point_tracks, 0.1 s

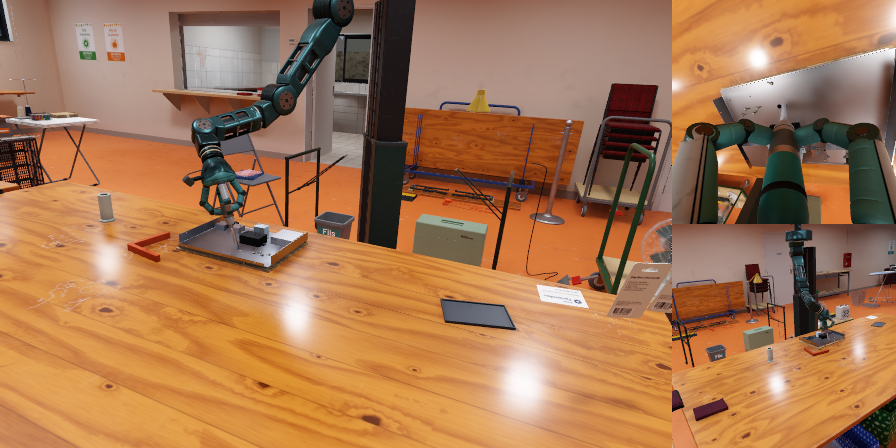R -299 -25 1165, 21 95 24, -36 -15 92, 24, tips 0 -21 135, 18 10 134, -16 10 134. Base. Camera 494, 5 -94 -34
0: (216.0, 171.9, 1.136)
1: (228.8, 215.0, 1.144)
2: (226.9, 212.9, 1.185)
3: (0.000, -0.021, 0.135)
4: (0.018, 0.010, 0.134)
5: (-0.016, 0.010, 0.134)
base: (0.000, 0.000, 0.000)

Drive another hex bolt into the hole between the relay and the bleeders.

0: (216.0, 171.8, 1.136)
1: (228.4, 214.6, 1.151)
2: (227.2, 213.2, 1.178)
3: (0.000, -0.006, 0.123)
4: (0.004, -0.006, 0.119)
5: (-0.009, 0.007, 0.132)
